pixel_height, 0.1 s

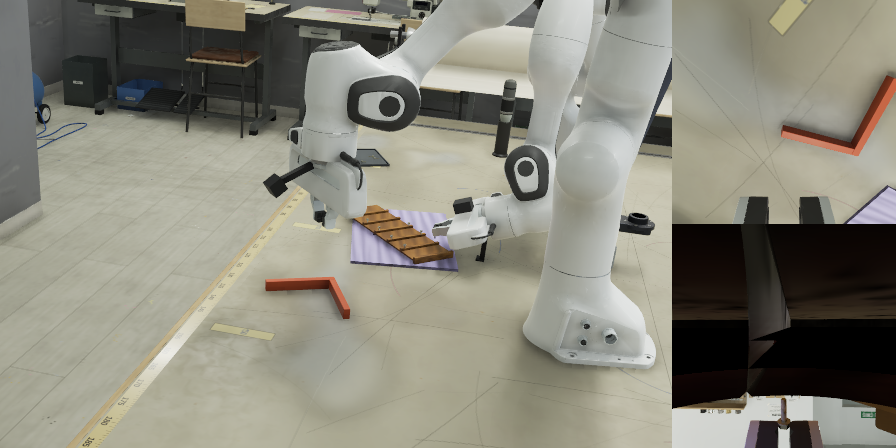R 263 649 1628, -90 36 26, -27 0 -96, 6. L 15 500 1276, 0 100 0, -49 0 87, 17. Camera 701, 3 37 93, 100 -7 0

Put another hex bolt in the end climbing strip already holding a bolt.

R438229049500500500494 L323216200500500500500
